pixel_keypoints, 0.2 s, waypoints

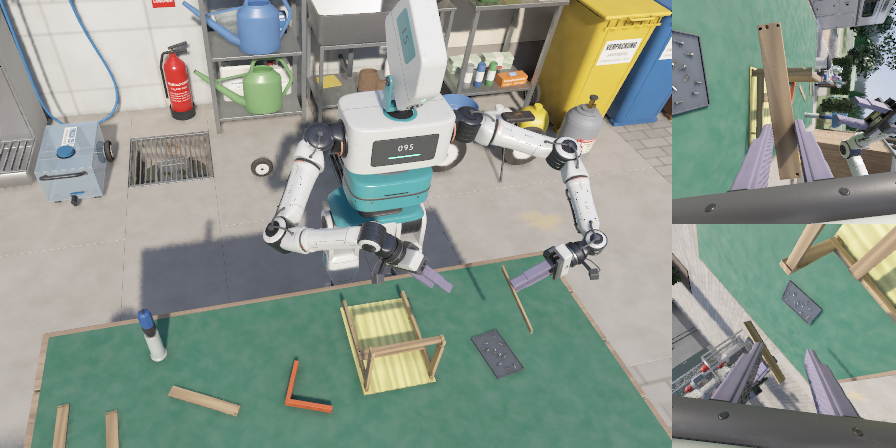R 274 162 1390, 72 51 47, -50 -8 86, 57. L 517 177 1501, -88 48 0, -26 -48 -84, 29. Base. Camera 1395, 4 -70 -71

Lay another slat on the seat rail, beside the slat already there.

R573554500614587497595581498 L704562495668583492665586477
